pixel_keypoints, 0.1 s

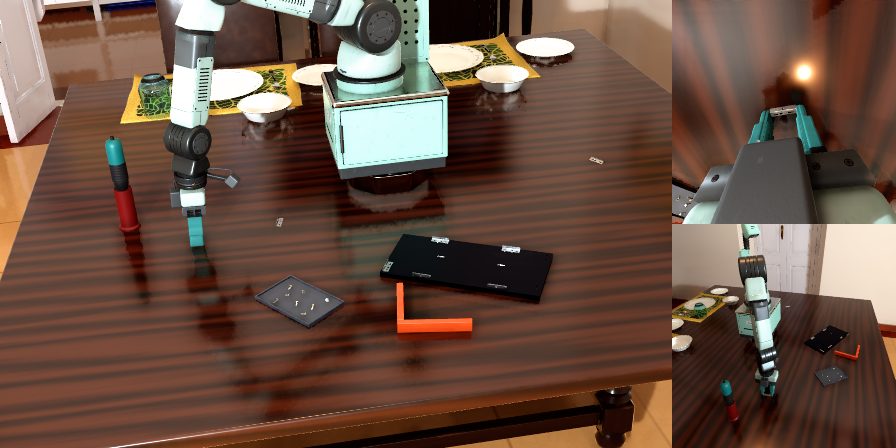R -300 24 1909, 0 88 48, -18 -47 87, 35. Camera 947, -6 -87 -49

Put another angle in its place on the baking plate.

R356440500361523501360506498
